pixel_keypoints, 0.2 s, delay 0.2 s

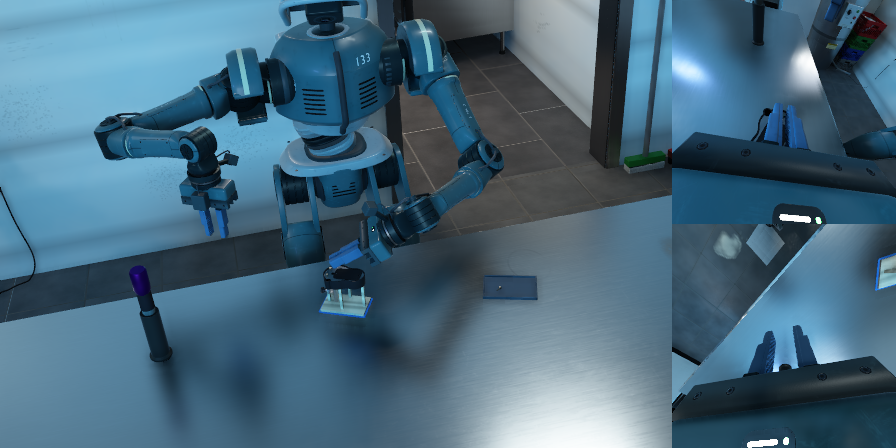R -258 13 1805, 10 84 54, 93 11 -35, 26. L 0 76 1760, -84 46 29, -1 -54 84, 6. Base. Camera 1130, -10 -84 -54

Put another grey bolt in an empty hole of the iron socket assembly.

R370437500371506500390509500 L547516500499550499499557502 B500500500
